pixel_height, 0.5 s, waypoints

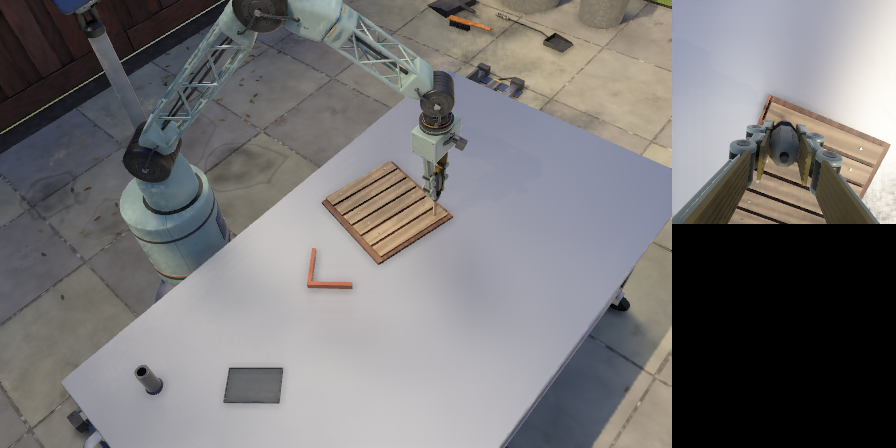R 161 1258 1119, 2 100 -2, -66 0 -75, 30. Base. Camera 1404, -8 78 62, 99 10 0

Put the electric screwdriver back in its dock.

R433180178500500501485
